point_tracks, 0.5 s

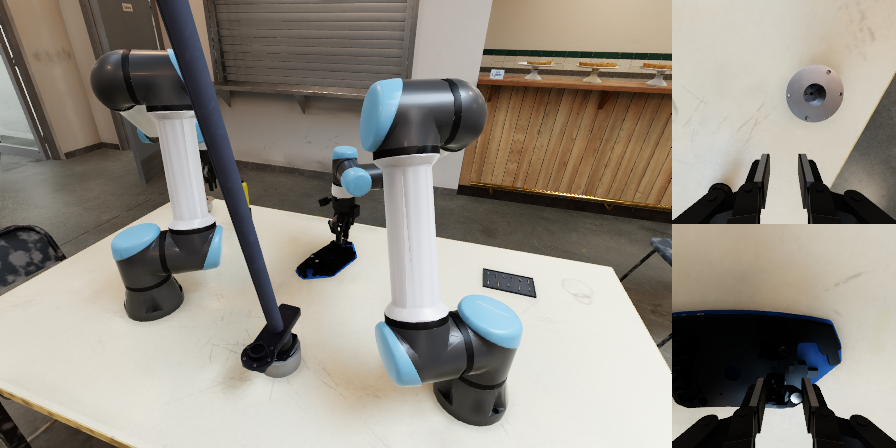R 23 35 1202, -1 88 48, 60 -38 71, 32. L -487 -158 1406, -1 88 48, -4 -48 87, 26. Camera 682, 1 -88 -48
0: (342.6, 201.2, 1.145)
1: (337.1, 236.5, 1.184)
2: (346.1, 230.5, 1.220)
10: (206.7, 153.7, 1.348)
11: (213.1, 180.9, 1.427)
12: (210.1, 185.4, 1.386)

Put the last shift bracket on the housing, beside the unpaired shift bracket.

0: (342.4, 206.8, 1.156)
1: (337.8, 241.0, 1.198)
2: (345.1, 236.0, 1.228)
10: (206.8, 153.6, 1.348)
11: (213.2, 180.9, 1.427)
12: (210.2, 185.4, 1.386)
